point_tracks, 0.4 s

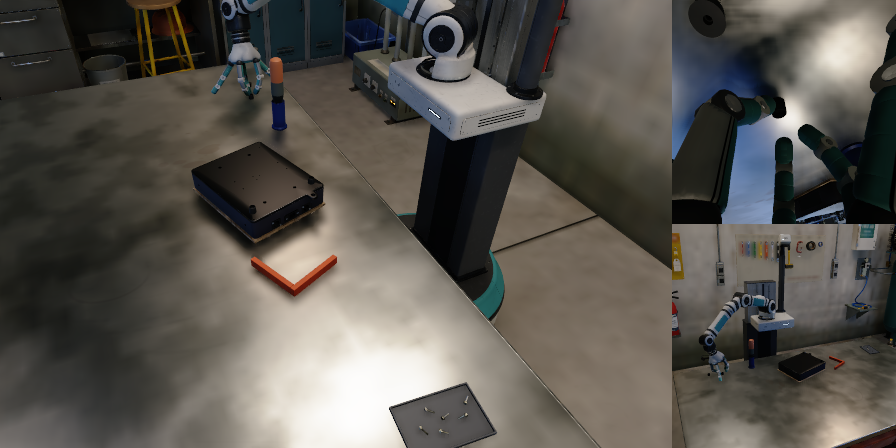R -285 -444 1645, 12 93 35, 37 29 -88, 31, tips 0 -26 149, 112 -36 130, 13 18 146, -13 18 147, -112 -36 130. Base. Camera 773, 2 -76 -65
0: (242.4, 51.4, 1.603)
1: (247.6, 88.9, 1.668)
2: (250.9, 89.7, 1.623)
3: (0.000, -0.026, 0.149)
4: (0.112, -0.036, 0.130)
5: (0.013, 0.018, 0.146)
6: (-0.013, 0.018, 0.147)
7: (-0.112, -0.036, 0.130)
base: (0.000, 0.000, 0.000)

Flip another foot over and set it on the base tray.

0: (241.0, 45.9, 1.588)
1: (246.3, 84.0, 1.651)
2: (249.5, 84.6, 1.609)
3: (0.000, -0.022, 0.147)
4: (0.114, -0.037, 0.128)
5: (0.012, 0.017, 0.146)
6: (-0.013, 0.017, 0.147)
7: (-0.114, -0.037, 0.128)
